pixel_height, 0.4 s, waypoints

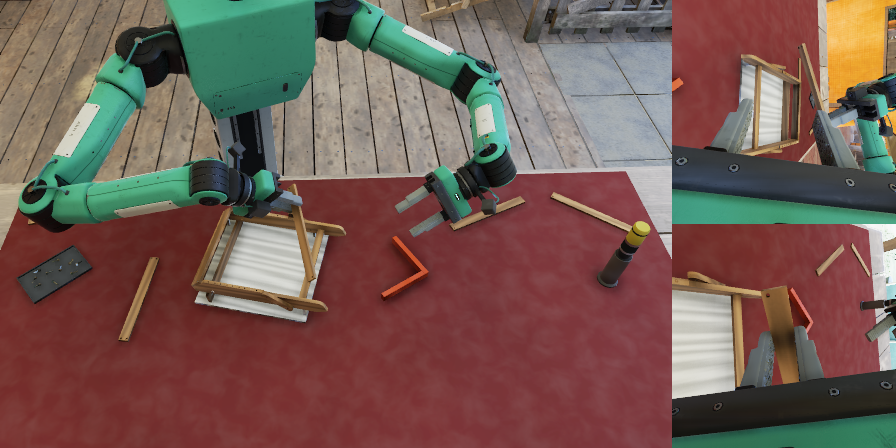R -90 916 810, 71 64 30, 67 -74 0, 21. L 158 901 757, -84 42 -35, -51 -84 22, 60. Base. Camera 1136, 1 77 64, 100 -1 0

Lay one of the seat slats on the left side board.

R278207176489519561496 L428211188484525446500
